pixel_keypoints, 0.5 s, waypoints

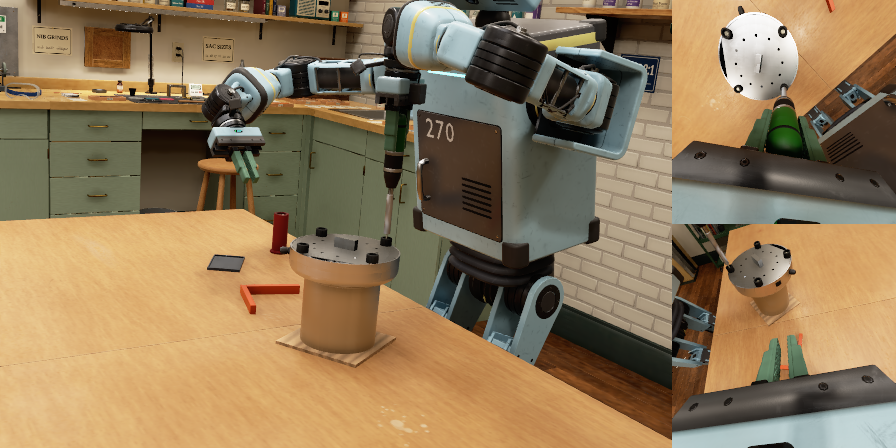R -183 -101 1661, 36 80 -48, -84 6 -54, 11. L 110 -150 1451, -8 97 24, 48 -17 86, 35. Base. Camera 572, 8 -97 -24

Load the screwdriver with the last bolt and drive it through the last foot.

R397365500420427500407428500 L564284502563380499553383504 B500500500
